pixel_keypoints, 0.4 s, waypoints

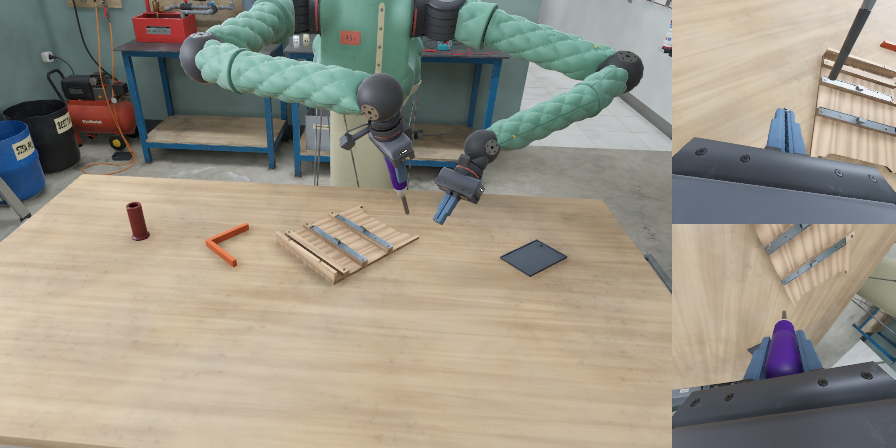R 133 -116 1096, 25 58 78, -44 -65 62, 33. L 256 -14 1235, -52 85 -6, -70 -38 61, 2. Base. Camera 760, 0 -85 -53

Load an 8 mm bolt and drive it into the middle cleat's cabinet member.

R567360492583422499578414481 L626429500599489498604492502 B500500500
